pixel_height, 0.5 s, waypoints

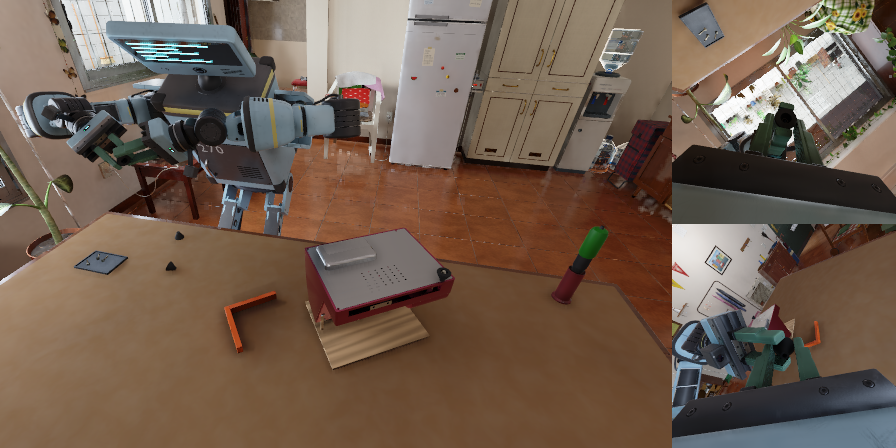R -479 299 701, 77 32 -55, -62 55 -55, 28. L -470 294 703, -94 30 -18, -12 -76 -64, 28. Base. Camera 649, 2 55 83, 100 -3 0

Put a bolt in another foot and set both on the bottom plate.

R120157350500500500514 L125155355499500499472 B500500500
